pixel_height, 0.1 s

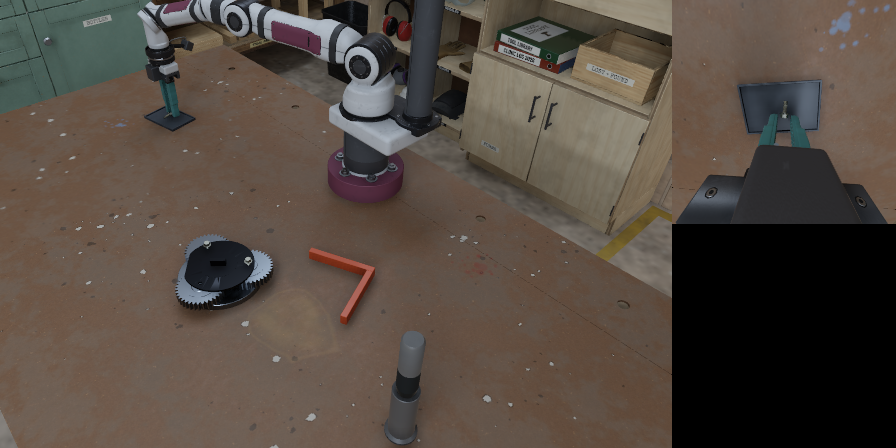R -431 739 1336, 0 100 0, -70 0 72, 18. Camera 758, 0 65 76, 100 0 0

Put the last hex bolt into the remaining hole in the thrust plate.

R171109019500500500482
